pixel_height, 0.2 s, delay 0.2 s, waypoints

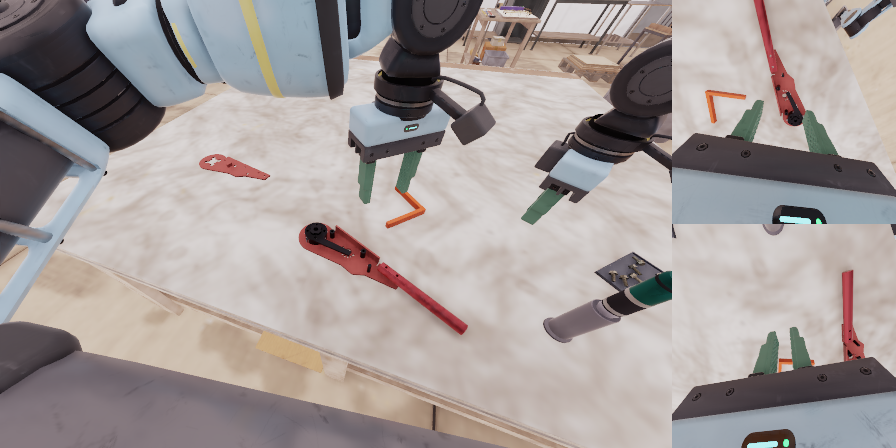R 347 282 271, -1 100 0, -74 0 -67, 18. L 75 225 267, 0 100 0, -93 0 -37, 56. Base. Head 10 49. Camera 485, 0 76 66, 100 0 0

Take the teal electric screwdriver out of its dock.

R533211202499500500500 L383188259500499500500 B490440481
